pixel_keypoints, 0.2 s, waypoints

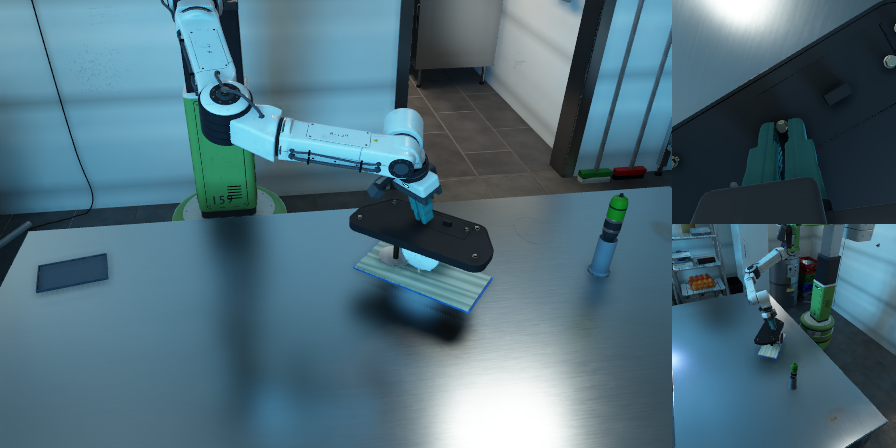R 188 -21 1296, 28 67 69, 60 44 -67, 8. Base. Camera 844, 0 -84 -55

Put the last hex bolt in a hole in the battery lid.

R577424501583482499590488502 B500500500
